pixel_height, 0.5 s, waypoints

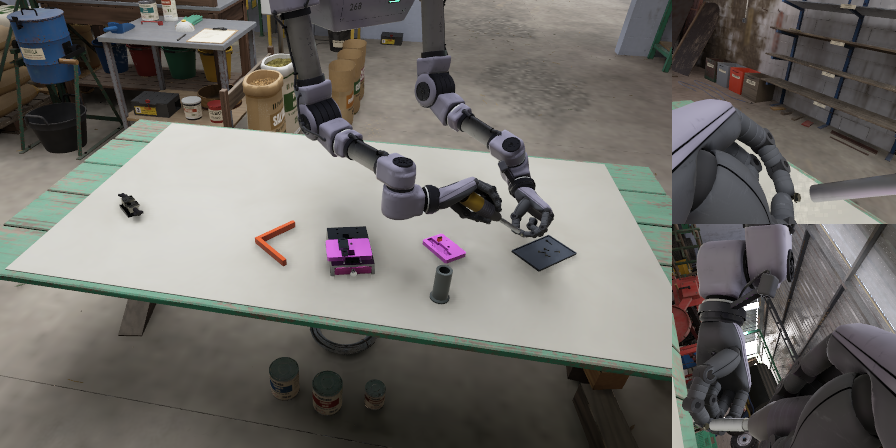R 363 619 927, 83 50 -26, 55 -62 57, 19, tips 15 29 125, 22 64 126, 5 62 125, -12 55 122, -30 57 109. L 462 697 933, -43 61 -66, -72 20 66, 0, tips 16 -40 108, 21 -51 109, 5 -45 64, -12 -42 57, -28 -40 52. Base. Camera 827, 1 58 82, 100 -1 0

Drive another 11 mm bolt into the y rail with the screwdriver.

R489211209500500500486t506539482i498471487m500489495r500500500l500500500 L523237131t500498499i500503498m500500500r500501501l500501500
